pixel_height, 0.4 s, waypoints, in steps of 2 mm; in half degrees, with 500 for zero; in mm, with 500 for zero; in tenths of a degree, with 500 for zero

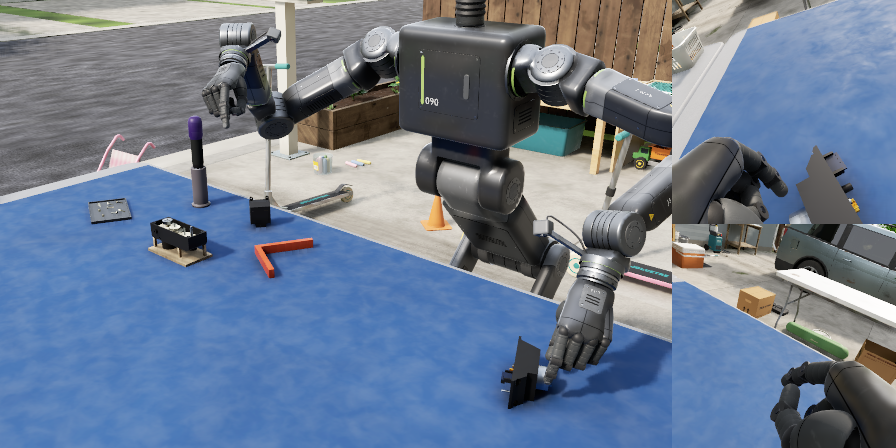R -200 370 1448, 24 91 -34, -45 -20 -87, 0, tips 33 78 94, 29 110 122, 5 40 64, -10 38 59, -22 38 54. L 326 610 935, -26 96 9, 31 0 95, 32, tips 15 -14 125, 15 -80 125, 7 -44 74, -10 -41 66, -21 -39 60. Base. Camera 1423, 0 38 93, 100 0 0

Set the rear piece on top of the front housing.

R238124526t500500500i500500500m500500500r500500500l500500501 L544375395500500500499t500500500i500500500m500500500r500500500l500500500 B500500500
